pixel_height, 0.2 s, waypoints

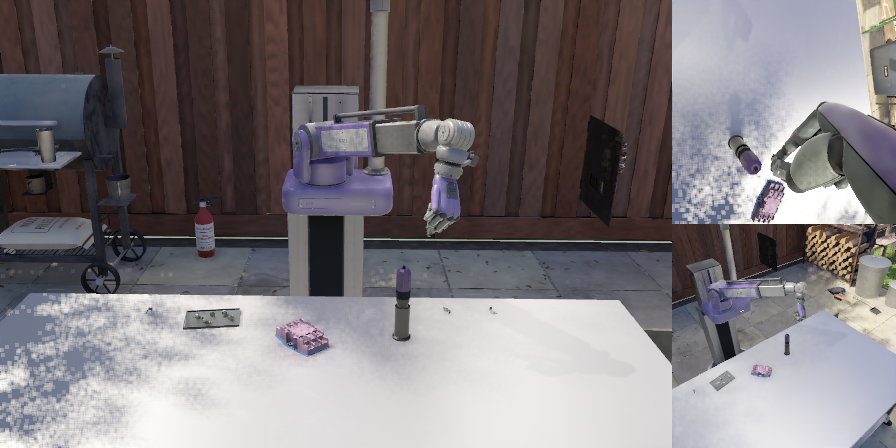R 228 568 1502, -45 81 38, 28 53 -80, 0, tips 16 43 122, 17 55 121, 7 34 74, -8 29 66, -17 31 59. Base. Camera 877, 0 35 94, 100 0 0

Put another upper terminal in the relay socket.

R406228307510508512500t500508497i501495498m500500499r500500498l501500502 B500500500
